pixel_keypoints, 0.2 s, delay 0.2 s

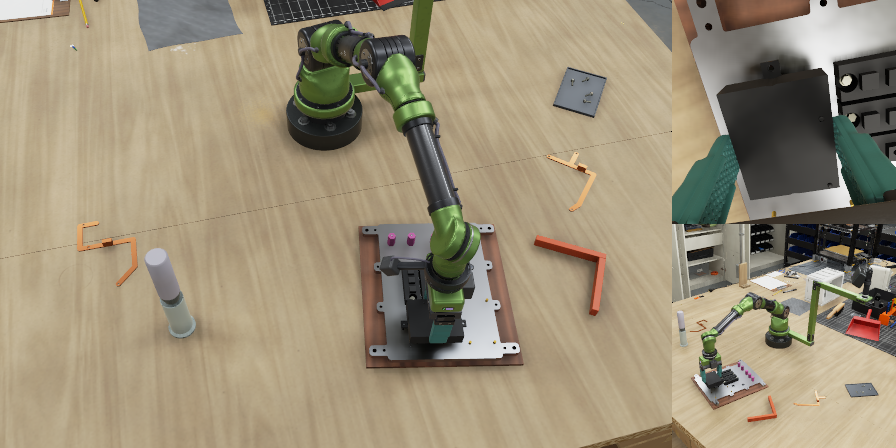R 169 155 1100, 0 60 80, -2 -80 60, 71. Camera 1033, 0 -61 -79

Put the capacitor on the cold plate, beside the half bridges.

R607584509600672511595609505
